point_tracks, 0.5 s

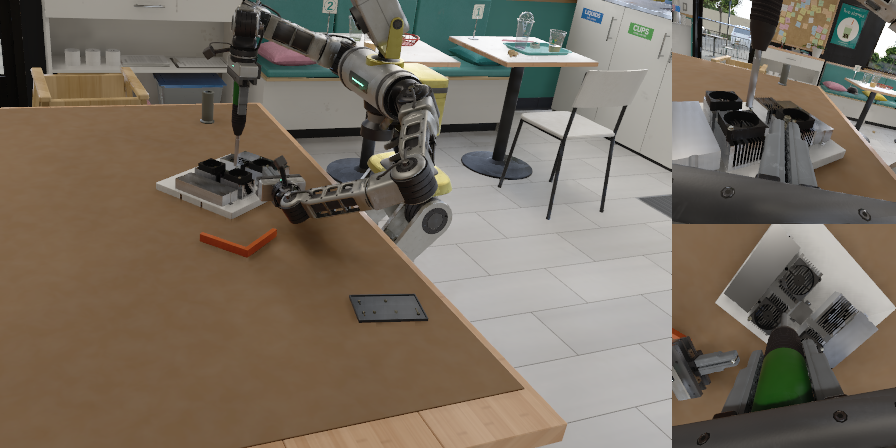R -246 -298 1845, -13 89 43, -38 -44 81, 37. L -171 -131 1831, -38 -45 81, 92 -8 39, 2. Base. Camera 818, 11 -89 -44
0: (242.0, 59.4, 1.793)
1: (241.5, 109.6, 1.822)
2: (235.3, 102.5, 1.868)
10: (282.8, 190.5, 1.734)
11: (271.5, 170.9, 1.835)
12: (263.1, 171.4, 1.826)
base: (0.000, 0.000, 0.000)

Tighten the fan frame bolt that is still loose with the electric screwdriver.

0: (242.1, 55.9, 1.789)
1: (240.2, 103.9, 1.833)
2: (238.0, 101.5, 1.849)
10: (282.6, 190.7, 1.733)
11: (271.9, 171.0, 1.835)
12: (262.6, 171.5, 1.826)
